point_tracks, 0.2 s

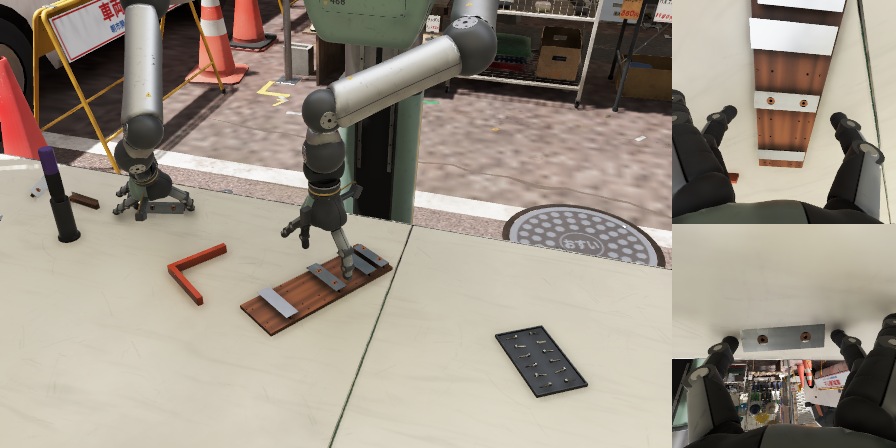R -410 -44 1485, 0 42 91, -100 -2 1, 110, tips 0 -65 145, 23 103 129, 0 63 147, -23 103 129. L -21 64 1240, 0 82 57, 65 43 -63, 111, tips 0 66 145, 23 -103 129, 0 -63 147, -23 -102 129. Base. Camera 808, 1 -83 -56
0: (148.0, 180.3, 1.376)
1: (189.2, 205.1, 1.485)
2: (134.5, 204.1, 1.486)
3: (0.000, -0.065, 0.145)
4: (0.023, 0.103, 0.129)
5: (0.000, 0.063, 0.147)
6: (-0.023, 0.103, 0.129)
10: (323.7, 204.5, 1.171)
11: (346.3, 271.4, 1.199)
12: (303.8, 240.5, 1.281)
13: (0.000, 0.066, 0.145)
14: (0.023, -0.103, 0.129)
15: (0.000, -0.063, 0.147)
16: (-0.023, -0.102, 0.129)
base: (0.000, 0.000, 0.000)

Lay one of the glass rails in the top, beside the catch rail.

0: (148.2, 180.4, 1.376)
1: (187.9, 205.3, 1.485)
2: (135.6, 204.1, 1.486)
3: (0.000, -0.061, 0.145)
5: (0.000, 0.060, 0.147)
10: (323.7, 204.4, 1.171)
11: (346.4, 271.4, 1.199)
12: (303.8, 240.4, 1.281)
14: (0.023, -0.104, 0.128)
15: (0.000, -0.064, 0.147)
